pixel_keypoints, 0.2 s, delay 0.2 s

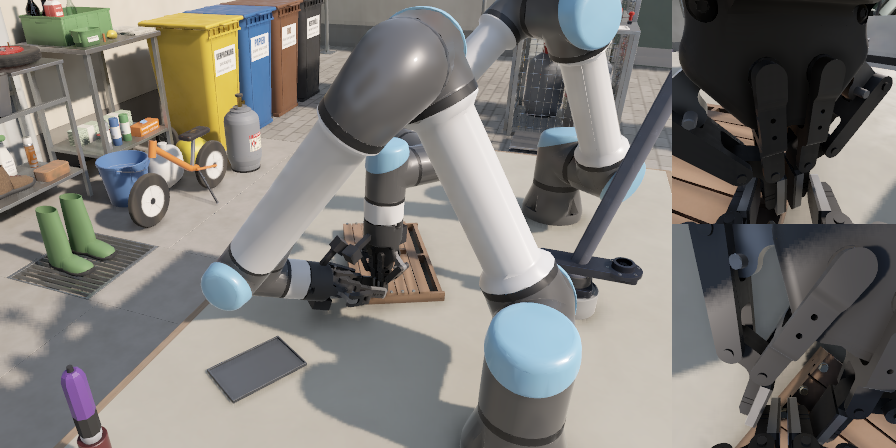R 89 119 1144, -1 89 46, -67 -35 66, 5. L 70 126 1139, 89 13 44, 35 43 -83, 35. Camera 1454, -2 -88 -47

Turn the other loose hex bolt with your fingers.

R545522510547601512540595508 L480582502536595514532587489
